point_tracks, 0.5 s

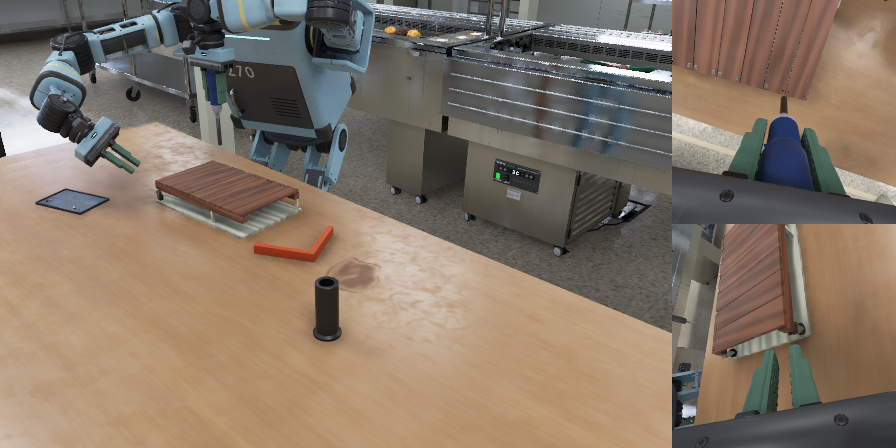R -495 -142 1489, 80 57 18, -46 78 -42, 12. L -295 -311 1499, 1 90 44, -79 -26 55, 34. Base. Camera 619, 0 -90 -44
0: (88.0, 134.9, 1.467)
1: (135.1, 159.5, 1.496)
2: (127.1, 169.4, 1.482)
10: (209.9, 45.8, 1.446)
11: (207.1, 94.4, 1.514)
12: (222.3, 97.7, 1.484)
base: (0.000, 0.000, 0.000)

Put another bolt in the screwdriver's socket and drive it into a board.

0: (63.8, 131.2, 1.452)
1: (101.6, 169.3, 1.493)
2: (90.4, 176.4, 1.493)
10: (210.9, 47.8, 1.450)
11: (210.0, 96.6, 1.514)
12: (221.3, 99.1, 1.492)
